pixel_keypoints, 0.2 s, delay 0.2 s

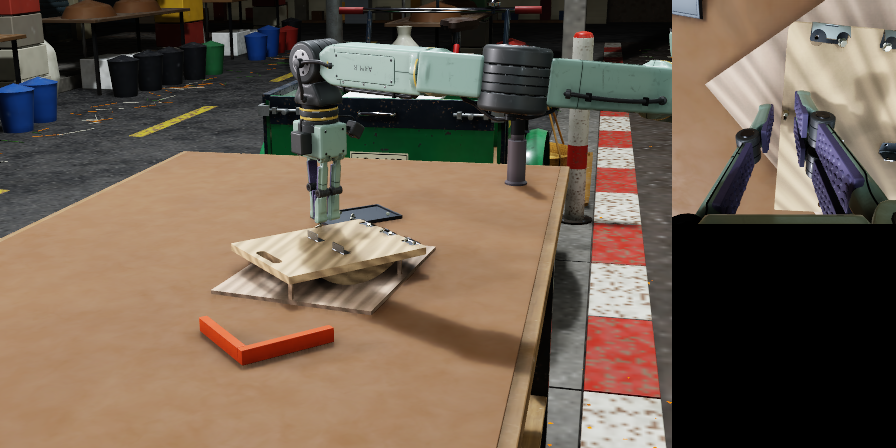R -24 -26 1555, 2 96 28, 58 21 -78, 19. Base. Camera 483, -2 -96 -28

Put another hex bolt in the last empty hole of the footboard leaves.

R481369501471473494494474508 B500500500
